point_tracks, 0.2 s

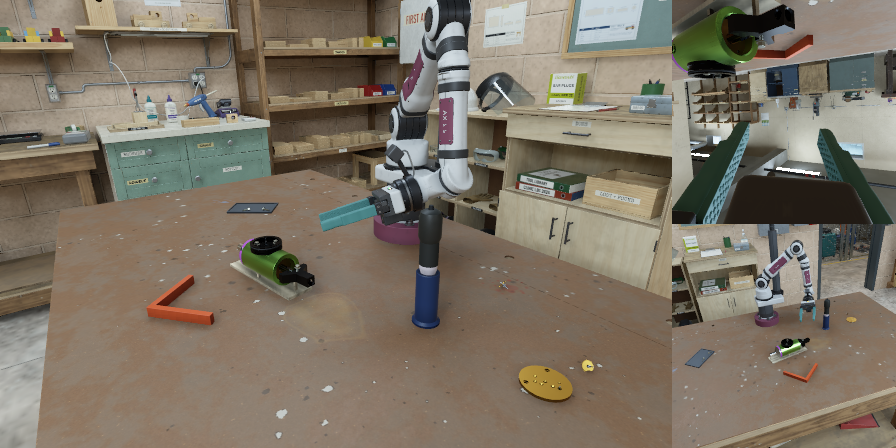R -17 -6 739, -95 31 -1, 8 20 -98, 62. Camera 408, -3 -94 -35
0: (388.0, 199.4, 0.740)
1: (324.6, 215.5, 0.779)
2: (327.1, 224.3, 0.699)

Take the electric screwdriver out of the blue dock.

0: (396.1, 175.4, 0.707)
1: (335.2, 203.3, 0.758)
2: (334.1, 207.5, 0.676)
